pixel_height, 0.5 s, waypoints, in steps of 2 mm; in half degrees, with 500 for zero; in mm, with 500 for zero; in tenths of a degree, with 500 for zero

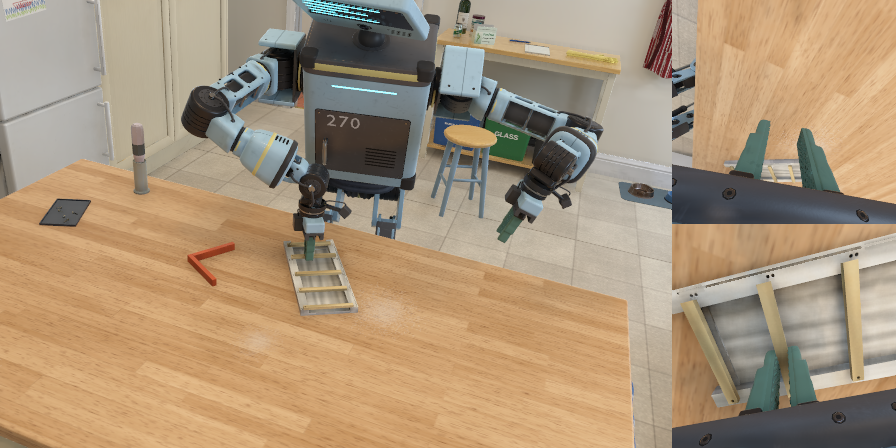R 1 872 1403, 0 100 0, 20 0 -98, 11. L 456 714 1303, -34 94 5, -17 -1 -99, 30. Base. Camera 1665, 4 48 87, 100 -8 0

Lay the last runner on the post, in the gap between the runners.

R308255392500500501489 B500500500
